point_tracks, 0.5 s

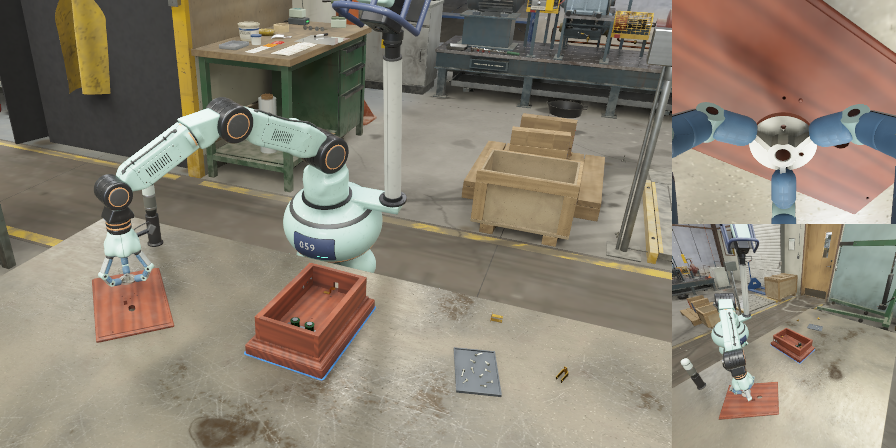R -542 147 1570, -2 89 45, 38 43 -82, 39, tips 0 -28 132, 23 13 131, -24 14 131. Base. Camera 907, 2 -89 -45
0: (120.3, 239.0, 1.515)
1: (126.1, 273.8, 1.594)
2: (128.1, 285.2, 1.545)
3: (0.000, -0.028, 0.132)
4: (0.023, 0.013, 0.131)
5: (-0.024, 0.014, 0.131)
base: (0.000, 0.000, 0.000)

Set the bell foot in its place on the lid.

0: (120.4, 247.8, 1.522)
1: (126.6, 283.1, 1.596)
2: (128.2, 291.9, 1.560)
3: (0.000, -0.018, 0.126)
4: (0.009, 0.005, 0.122)
5: (-0.009, 0.005, 0.122)
